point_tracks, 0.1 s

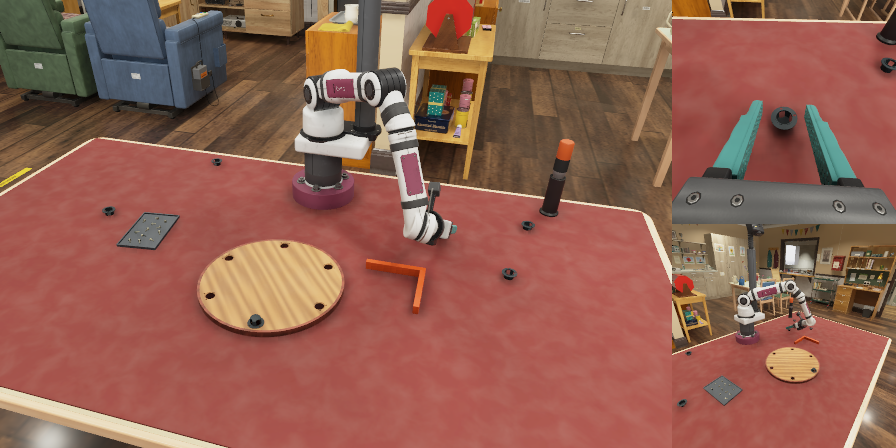R 254 5 1273, 37 0 93, 90 24 -36, 48. Camera 724, 1 -84 -54
0: (430.7, 225.0, 1.161)
1: (427.1, 221.7, 1.285)
2: (454.5, 228.5, 1.261)

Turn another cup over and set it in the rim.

0: (430.5, 226.6, 1.163)
1: (426.9, 223.0, 1.287)
2: (454.2, 229.9, 1.263)
